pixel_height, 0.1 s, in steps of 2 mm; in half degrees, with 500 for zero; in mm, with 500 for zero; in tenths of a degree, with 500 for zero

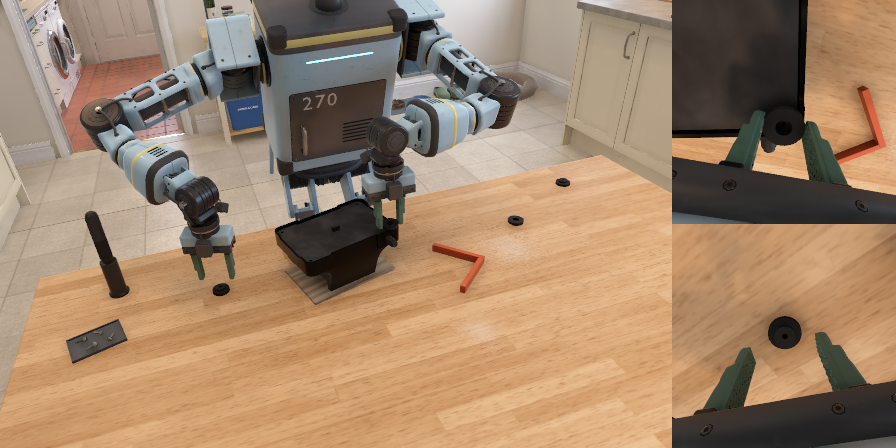R -337 737 989, 0 100 1, 100 0 -6, 62. L 76 649 1035, 1 100 0, 96 -1 29, 39. Base. Camera 1550, -4 53 85, 100 7 0

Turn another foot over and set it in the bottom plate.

L389221449500500500461 B500500500
